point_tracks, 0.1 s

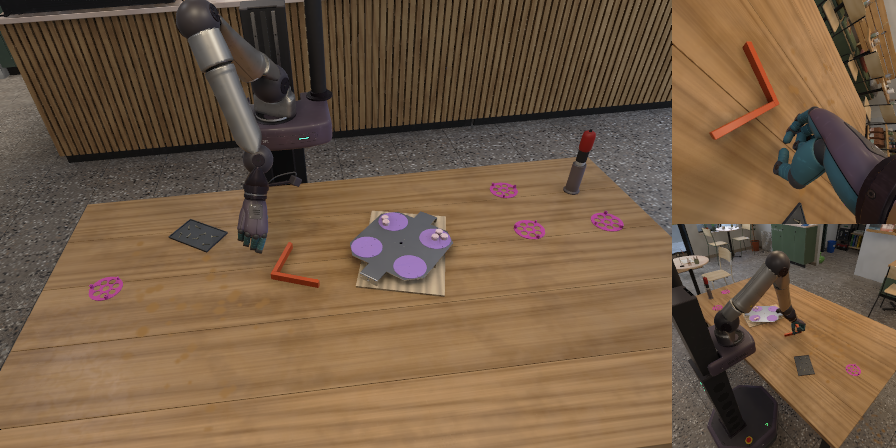R -215 58 1264, -22 66 72, 12 75 -65, 1, tips 18 35 104, 18 59 106, 6 43 71, -9 40 63, -21 39 57. Base. Camera 877, -4 -78 -62
0: (260.3, 214.6, 1.177)
1: (255.8, 241.5, 1.270)
2: (255.9, 247.5, 1.257)
3: (0.018, 0.035, 0.104)
4: (0.018, 0.059, 0.106)
5: (0.006, 0.043, 0.071)
6: (-0.009, 0.040, 0.063)
7: (-0.021, 0.039, 0.057)
base: (0.000, 0.000, 0.000)

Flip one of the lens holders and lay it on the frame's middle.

0: (234.3, 221.8, 1.158)
1: (231.7, 245.5, 1.257)
2: (229.3, 253.5, 1.239)
3: (0.018, 0.030, 0.106)
4: (0.017, 0.063, 0.107)
5: (0.006, 0.043, 0.073)
6: (-0.010, 0.040, 0.066)
7: (-0.021, 0.039, 0.060)
